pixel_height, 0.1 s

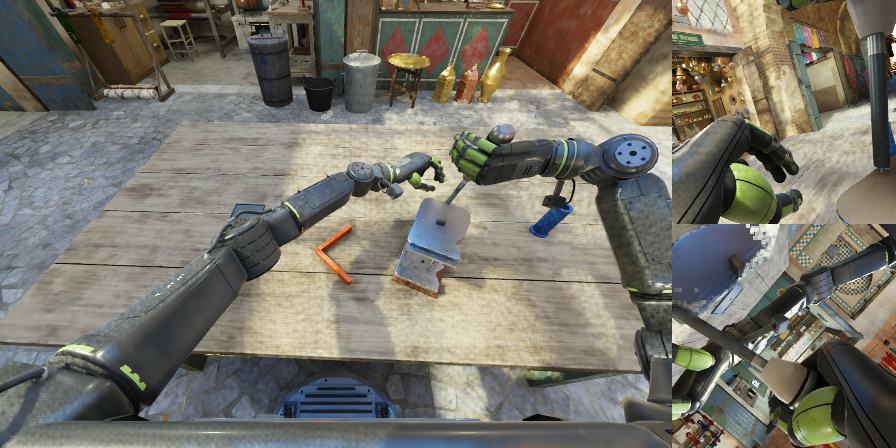R 237 268 412, -56 7 82, -80 18 -56, 0, tips 15 42 123, 21 49 124, 5 42 122, -12 47 122, -27 48 108. L 260 414 489, 75 66 6, -55 66 -51, 13, tips 15 -33 125, 24 -60 126, 6 -61 125, -10 -41 66, -21 -39 59. Base. Head 0 50. Camera 561, 0 77 64, 100 0 0

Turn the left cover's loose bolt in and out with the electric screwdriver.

R455150291501500500500t505524489i498477487m500497499l500500500 L434182146500500500499t500500500i500500500m500501501r500500500l500500499 B500500500
